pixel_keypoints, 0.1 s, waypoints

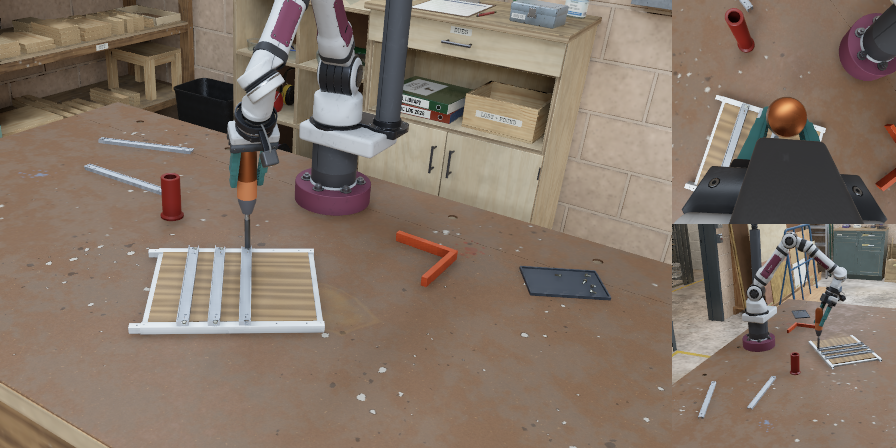R -161 -81 1289, -19 57 80, 95 -10 30, 37. Camera 690, 6 -89 -46

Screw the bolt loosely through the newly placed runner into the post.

R419371502406436506417435497
